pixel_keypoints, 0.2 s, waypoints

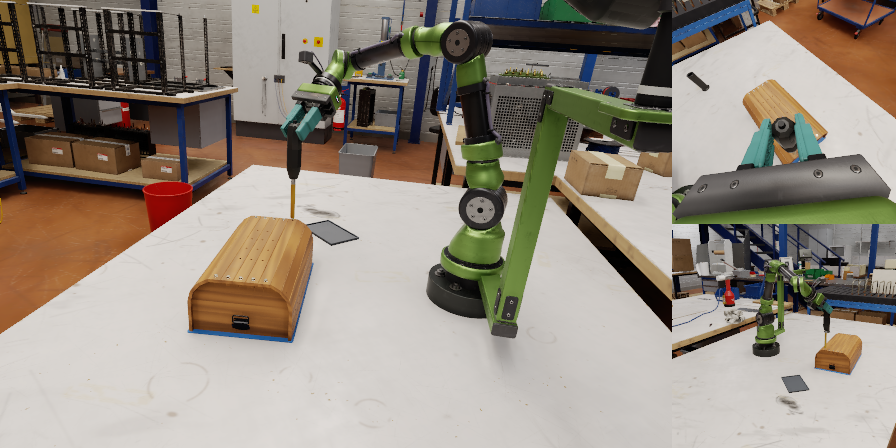R -89 -200 950, -48 79 -39, -83 -26 50, 31. Camera 493, 7 -93 -37

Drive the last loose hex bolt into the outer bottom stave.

R485307501461363510454361493
